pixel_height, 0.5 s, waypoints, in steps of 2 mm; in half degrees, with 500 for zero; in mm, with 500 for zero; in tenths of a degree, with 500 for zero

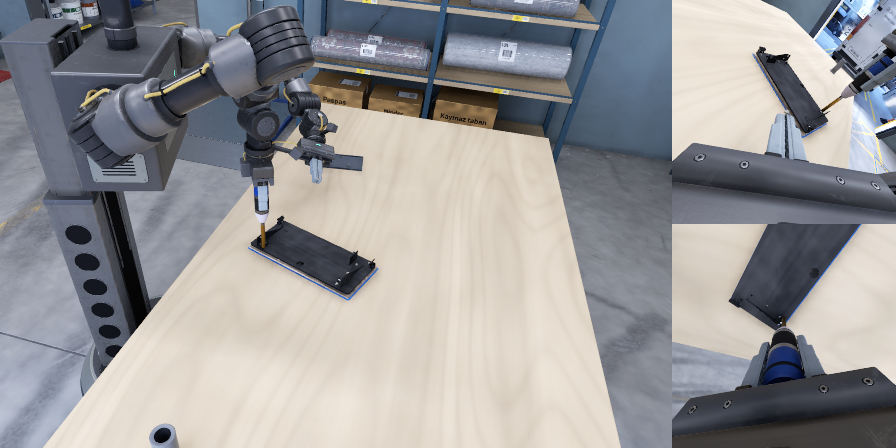R -142 652 979, 0 100 0, 26 0 -97, 35. L -14 715 1202, 10 38 -92, -91 -34 -24, 2. Base. Camera 1575, 3 59 81, 100 -6 0

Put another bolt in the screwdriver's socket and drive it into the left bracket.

R261200460500501500490 L312186432485515457499 B500500500
